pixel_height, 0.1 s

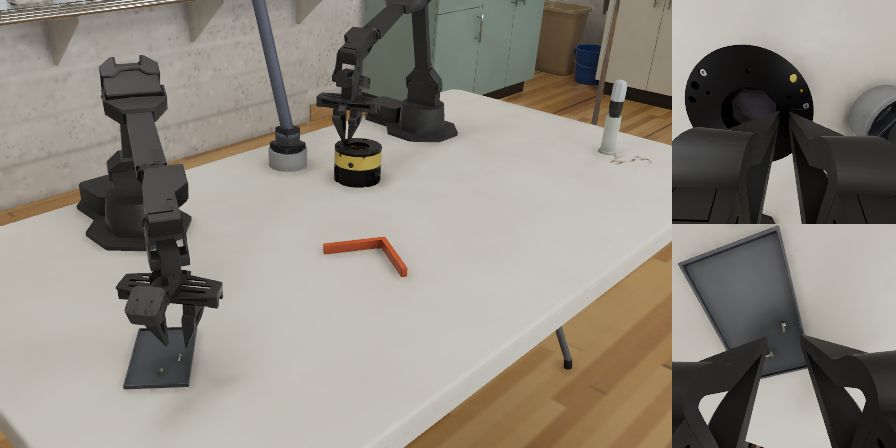R -233 658 899, 0 100 0, 99 0 -13, 30. L 37 603 1657, 0 100 -1, -94 0 33, 7. Camera 703, 1 45 89, 100 -2 0

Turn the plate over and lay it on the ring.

R175340045500500500501 L346138101500500500515
